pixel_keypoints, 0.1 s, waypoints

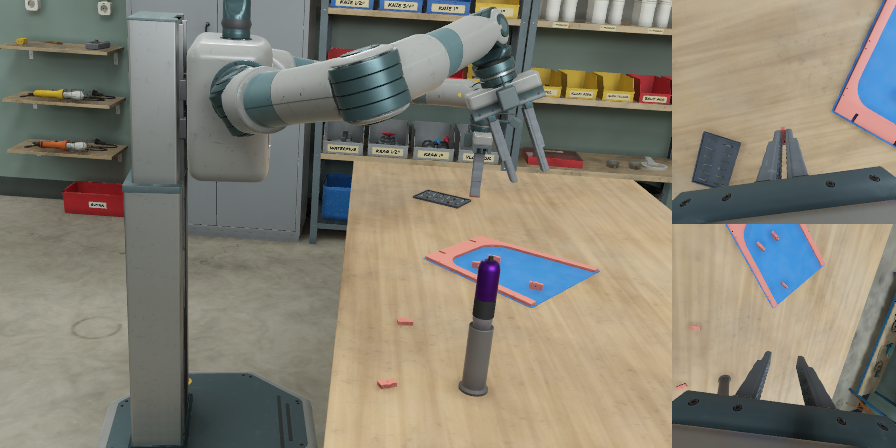R 347 -99 1329, 36 91 22, 93 -34 -12, 46. L 375 -89 1981, -5 95 32, -12 31 -94, 8. Base. Camera 632, 6 -94 -33

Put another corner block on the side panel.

R669325500 L642384500637450501637448498 B500499414
